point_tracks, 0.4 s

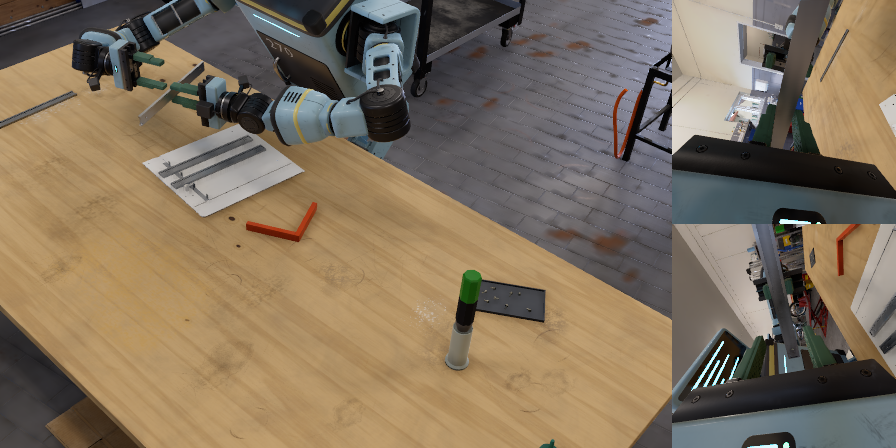R -423 -359 2005, 92 27 -28, -3 77 64, 53. L -369 -304 1945, -92 -27 29, -2 77 64, 24. Base. Camera 2036, 3 -77 -64
0: (116.2, 62.3, 2.039)
1: (156.9, 59.5, 1.981)
2: (160.2, 86.4, 2.028)
10: (221.6, 103.8, 1.910)
11: (177.2, 100.5, 1.959)
12: (175.2, 83.9, 1.931)
base: (0.000, 0.000, 0.000)

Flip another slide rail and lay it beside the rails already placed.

0: (124.7, 64.2, 2.032)
1: (165.8, 62.4, 1.976)
2: (168.6, 87.6, 2.020)
10: (220.5, 103.6, 1.910)
11: (175.7, 95.4, 1.951)
12: (174.8, 87.8, 1.938)
